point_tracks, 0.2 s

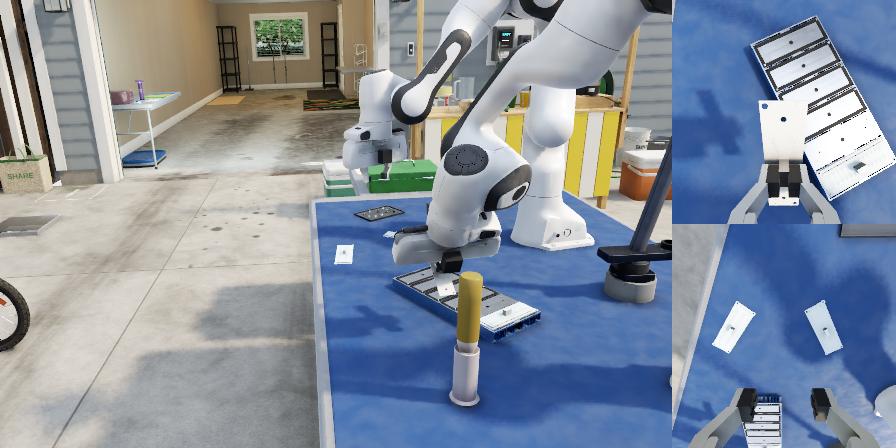R 113 -134 1492, 3 95 32, 83 -20 51, 47. L 210 83 1062, 0 67 75, 99 -10 8, 7. Camera 1322, -3 -95 -33
0: (374.7, 132.4, 1.454)
1: (365.6, 177.1, 1.475)
2: (384.5, 173.4, 1.510)
10: (449.5, 224.6, 0.973)
11: (446.7, 263.8, 1.063)
12: (433.6, 265.2, 1.061)

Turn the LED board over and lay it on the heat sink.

0: (374.7, 132.3, 1.454)
1: (365.5, 177.0, 1.475)
2: (384.4, 173.4, 1.510)
10: (460.7, 222.9, 0.994)
11: (459.0, 268.8, 1.070)
12: (446.5, 267.6, 1.074)
